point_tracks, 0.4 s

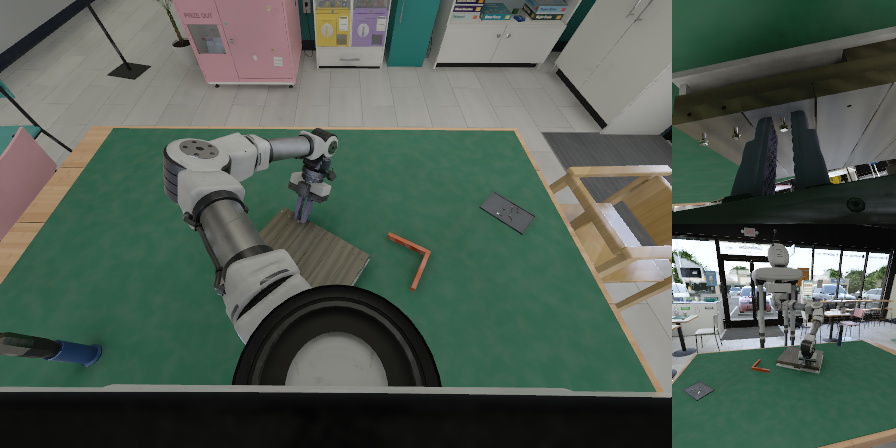R -106 -22 780, -32 87 38, 86 43 -27, 13. Base. Camera 707, 0 -53 -85
0: (311.0, 178.4, 0.734)
1: (295.3, 213.4, 0.784)
2: (304.3, 218.1, 0.775)
base: (0.000, 0.000, 0.000)

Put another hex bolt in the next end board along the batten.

0: (311.8, 174.4, 0.721)
1: (296.3, 210.4, 0.772)
2: (305.5, 215.0, 0.763)
